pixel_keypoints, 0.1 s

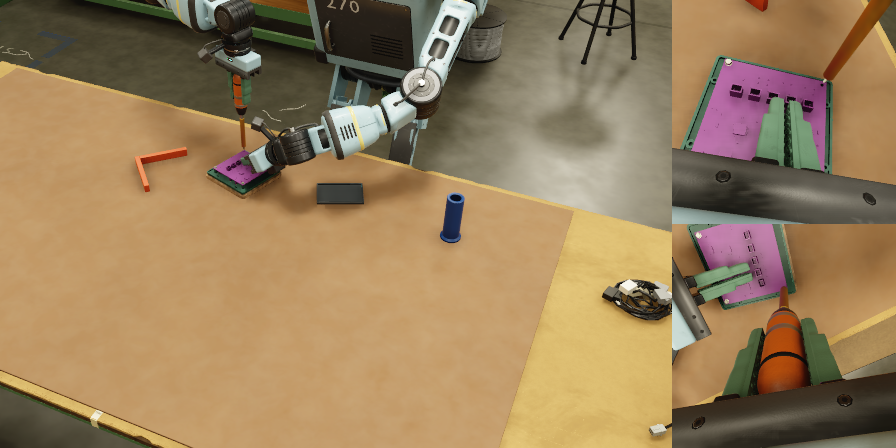R -232 -310 1890, -2 77 64, -74 -44 50, 31. L -219 -159 1932, -63 7 77, 66 -48 58, 3. Base. Camera 1161, 2 -77 -64

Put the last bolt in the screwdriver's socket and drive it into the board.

R401242500407311504401306496 L439392500416399501407407499
